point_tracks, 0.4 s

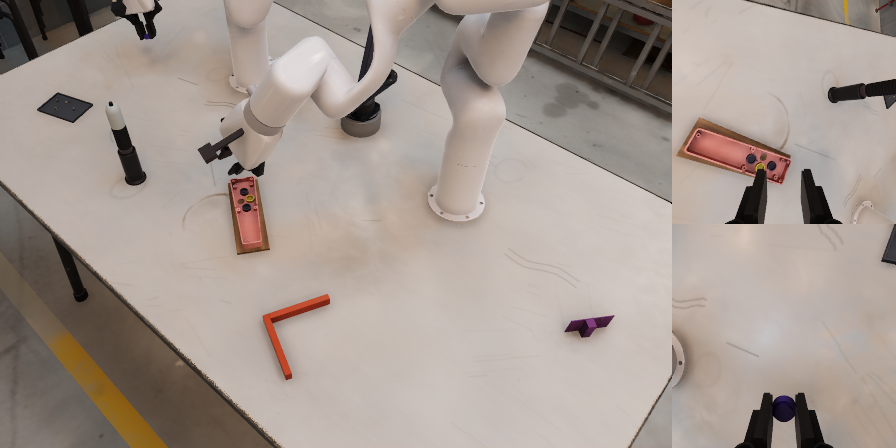R -492 -505 1584, 15 79 60, -98 3 21, 18. L -196 -126 1173, -48 39 79, -55 -83 8, 29. Camera 1001, 1 -65 -76
0: (127.9, -20.3, 1.512)
1: (151.2, 26.6, 1.580)
2: (137.6, 28.0, 1.588)
10: (256.4, 125.0, 1.079)
11: (225.7, 146.8, 1.175)
12: (239.3, 167.8, 1.171)

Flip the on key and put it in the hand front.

0: (137.3, -22.0, 1.457)
1: (162.8, 26.8, 1.505)
2: (152.6, 29.8, 1.512)
10: (265.0, 134.5, 1.026)
11: (214.3, 140.6, 1.098)
12: (230.6, 162.0, 1.117)
